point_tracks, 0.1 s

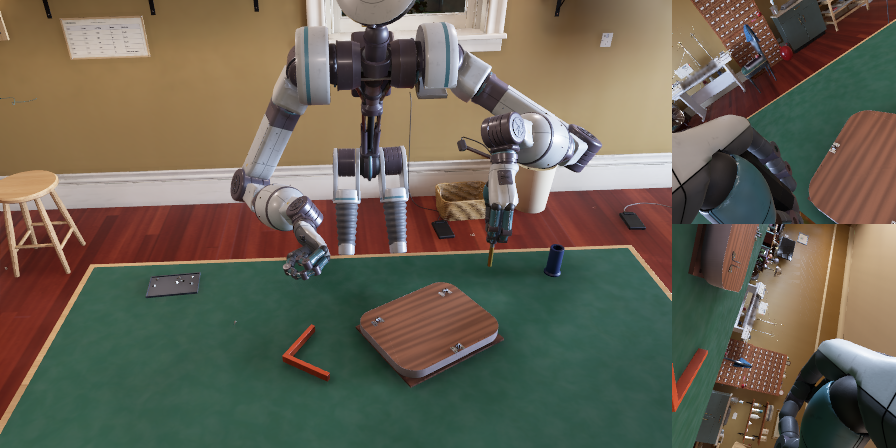R -108 132 1417, -52 61 -60, 78 6 -62, 0, tips 24 51 132, 28 64 135, 9 55 79. L 395 18 1413, 1 85 53, -1 -53 85, 22, tips 25 -37 153, 34 -78 154, 8 -80 154. Base. Camera 1795, -3 -85 -53
0: (318.1, 245.3, 1.489)
1: (289.4, 274.9, 1.423)
2: (295.2, 275.8, 1.411)
3: (0.024, 0.051, 0.132)
4: (0.028, 0.064, 0.135)
5: (0.009, 0.055, 0.079)
10: (499.4, 188.2, 1.349)
11: (490.4, 225.8, 1.431)
12: (494.5, 234.9, 1.395)
13: (0.025, -0.037, 0.153)
14: (0.034, -0.078, 0.154)
15: (0.008, -0.080, 0.154)
base: (0.000, 0.000, 0.000)

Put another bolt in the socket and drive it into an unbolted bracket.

0: (318.2, 245.2, 1.489)
1: (289.4, 274.7, 1.423)
2: (295.2, 275.7, 1.411)
3: (0.024, 0.054, 0.131)
4: (0.028, 0.061, 0.133)
5: (0.009, 0.056, 0.079)
10: (519.8, 189.5, 1.358)
11: (510.4, 228.5, 1.432)
12: (514.6, 234.2, 1.410)
13: (0.025, -0.063, 0.144)
14: (0.032, -0.066, 0.150)
15: (0.008, -0.067, 0.149)
